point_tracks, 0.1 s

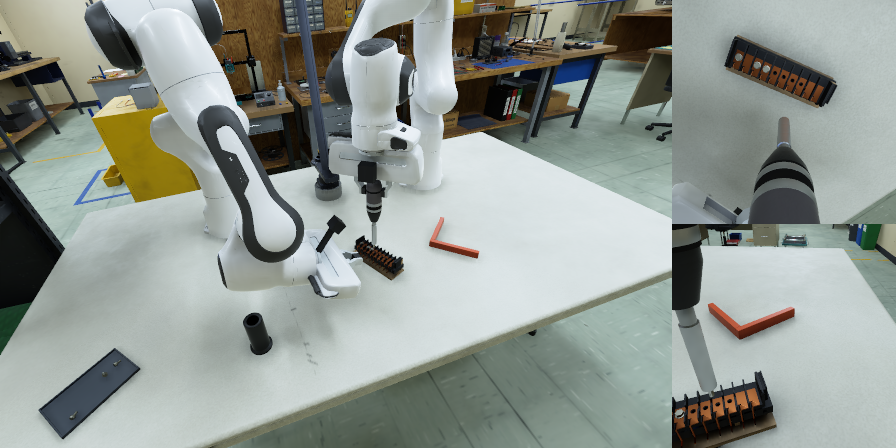R 43 78 698, 91 -4 42, 37 52 -77, 0. L 85 -76 691, 7 81 58, 90 19 -38, 35. Camera 1360, -7 -81 -59
0: (303.3, 262.5, 0.648)
1: (352.4, 255.0, 0.706)
2: (356.1, 260.4, 0.690)
10: (373.1, 136.3, 0.621)
11: (385.2, 190.8, 0.680)
12: (361.4, 187.1, 0.701)

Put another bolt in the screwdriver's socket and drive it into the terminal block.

0: (324.8, 261.1, 0.661)
1: (363.0, 249.8, 0.741)
2: (368.6, 254.0, 0.728)
10: (373.8, 136.8, 0.652)
11: (378.3, 187.3, 0.719)
12: (369.5, 186.9, 0.724)
